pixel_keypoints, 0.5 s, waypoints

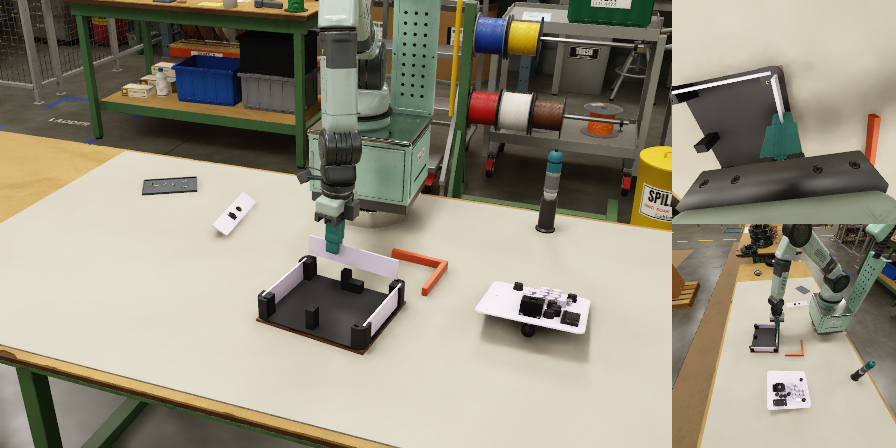R -4 46 1539, -5 88 47, 48 -39 79, 2. Camera 829, 0 -89 -45

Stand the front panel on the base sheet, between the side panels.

R501458502497538503500532500
